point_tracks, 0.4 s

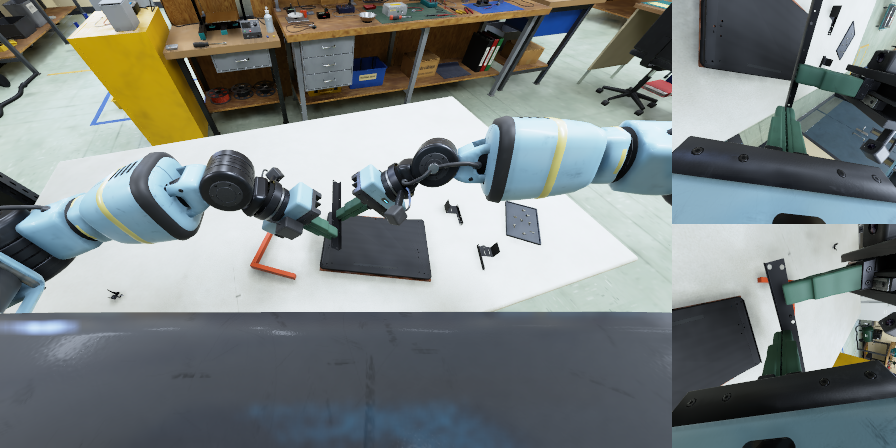R 15 -22 492, -71 39 58, -70 -40 -59, 0. L -12 17 458, 71 39 59, 71 -39 -59, 0. Base. Head 0 56. Camera 1362, 0 -56 -83
0: (388.6, 186.6, 0.422)
1: (345.0, 215.0, 0.498)
2: (338.8, 211.1, 0.486)
10: (278.9, 205.4, 0.387)
11: (332.5, 229.4, 0.452)
12: (325.6, 233.2, 0.464)
base: (0.000, 0.000, 0.000)
head: (-0.001, 0.978)

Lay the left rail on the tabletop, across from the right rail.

0: (388.7, 186.7, 0.422)
1: (345.7, 215.4, 0.499)
2: (338.4, 210.8, 0.485)
10: (278.8, 205.4, 0.387)
11: (334.2, 228.5, 0.449)
12: (323.9, 234.0, 0.467)
